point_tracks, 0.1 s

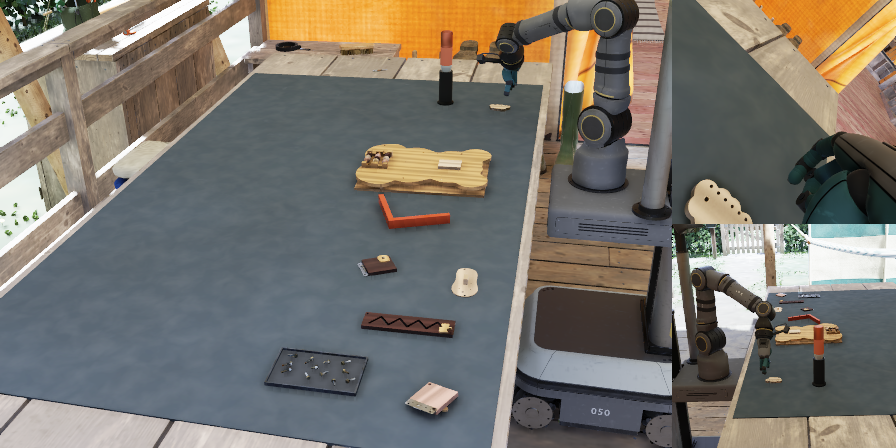R 491 -370 2397, 4 89 45, 36 -44 82, 28, tips 13 12 90, 13 67 91, 5 37 62. Base. Camera 831, -4 -89 -46
0: (510.1, 51.3, 2.342)
1: (506.2, 95.4, 2.377)
2: (509.4, 90.2, 2.417)
3: (0.013, 0.012, 0.090)
4: (0.013, 0.067, 0.091)
5: (0.005, 0.037, 0.062)
base: (0.000, 0.000, 0.000)

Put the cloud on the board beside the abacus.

0: (509.5, 52.1, 2.343)
1: (505.6, 96.2, 2.377)
2: (508.9, 91.0, 2.417)
4: (0.013, 0.068, 0.091)
5: (0.005, 0.037, 0.063)
